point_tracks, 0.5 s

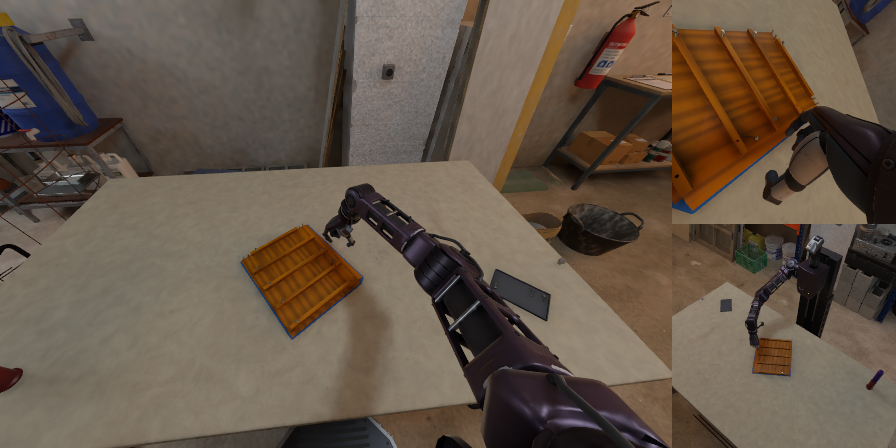R 12 61 724, 22 77 60, -84 -16 51, 36, tips 13 7 96, 13 74 99, 6 37 62, -8 34 55, -18 33 50. Base. Head -5 45. Camera 632, 0 -70 -71
0: (330.2, 212.1, 0.652)
1: (346.6, 244.2, 0.709)
2: (331.6, 240.6, 0.738)
3: (0.013, 0.007, 0.096)
4: (0.013, 0.074, 0.099)
5: (0.006, 0.037, 0.062)
6: (-0.008, 0.034, 0.055)
7: (-0.018, 0.033, 0.050)
base: (0.000, 0.000, 0.000)
head: (-0.091, 0.794)

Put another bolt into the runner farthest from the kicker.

0: (333.5, 212.1, 0.653)
1: (340.7, 245.2, 0.715)
2: (336.5, 242.4, 0.729)
3: (0.015, 0.034, 0.084)
4: (0.017, 0.044, 0.082)
5: (0.006, 0.037, 0.058)
6: (-0.008, 0.034, 0.052)
7: (-0.017, 0.034, 0.047)
